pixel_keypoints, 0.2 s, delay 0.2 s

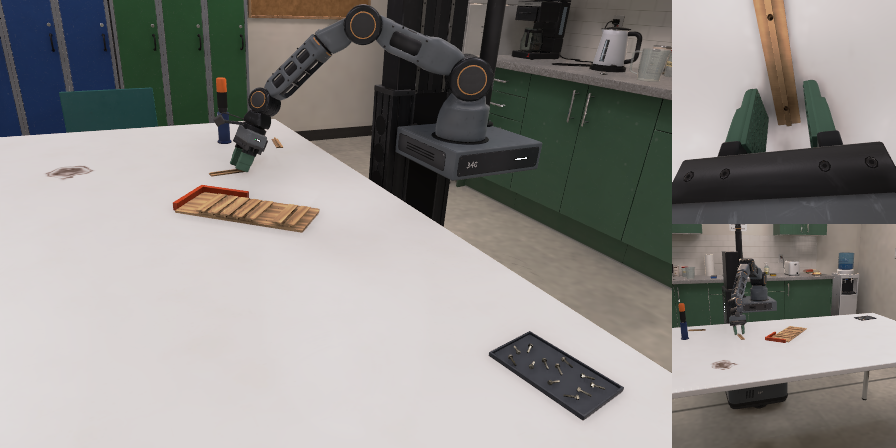R -275 -171 1449, -40 90 17, -50 -37 78, 36. Base. Camera 469, 3 -91 -41

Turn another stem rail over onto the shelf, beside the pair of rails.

R419352501406414505402408496
